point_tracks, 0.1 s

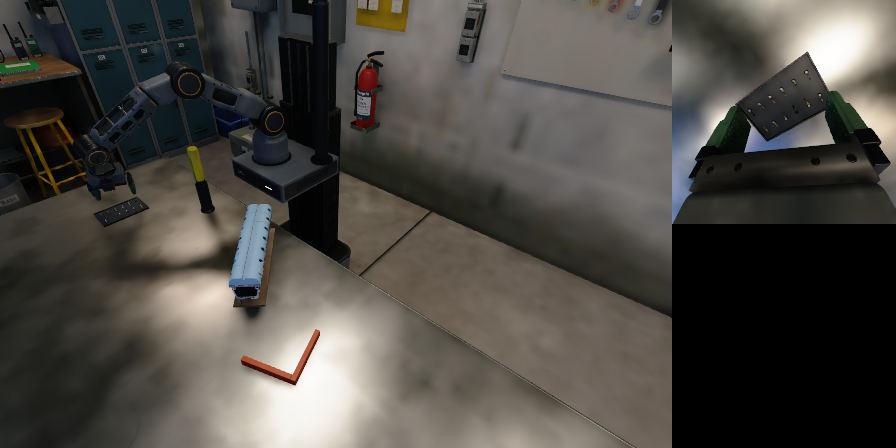R -738 -111 1147, -16 54 83, 92 -23 33, 94. Base. Camera 1476, 2 -79 -62
0: (100.1, 165.6, 1.048)
1: (95.2, 193.4, 1.129)
2: (133.5, 186.7, 1.166)
base: (0.000, 0.000, 0.000)

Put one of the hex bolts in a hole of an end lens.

0: (100.4, 167.7, 1.047)
1: (101.9, 194.9, 1.131)
2: (126.9, 190.0, 1.158)
